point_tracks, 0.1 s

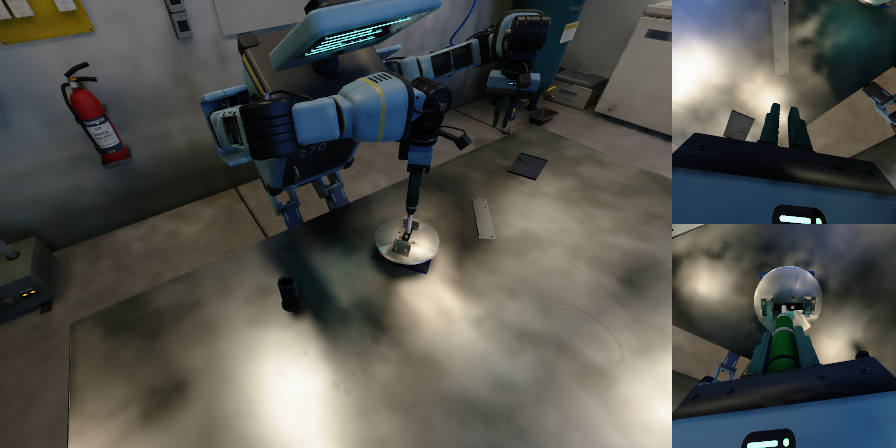R 189 -91 773, 5 74 68, -22 67 -71, 30. L 439 -274 863, 5 74 68, -90 -25 34, 13. Base. Camera 674, -5 -73 -68
0: (420.5, 139.2, 0.692)
1: (414.3, 179.0, 0.790)
2: (413.4, 191.1, 0.755)
10: (513.8, 73.6, 0.782)
11: (492.8, 119.7, 0.869)
12: (506.1, 121.5, 0.858)
base: (0.000, 0.000, 0.000)

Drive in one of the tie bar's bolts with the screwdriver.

0: (420.3, 140.8, 0.694)
1: (414.0, 183.6, 0.782)
2: (413.6, 188.6, 0.768)
10: (514.0, 73.8, 0.782)
11: (492.9, 119.9, 0.869)
12: (506.3, 121.7, 0.858)
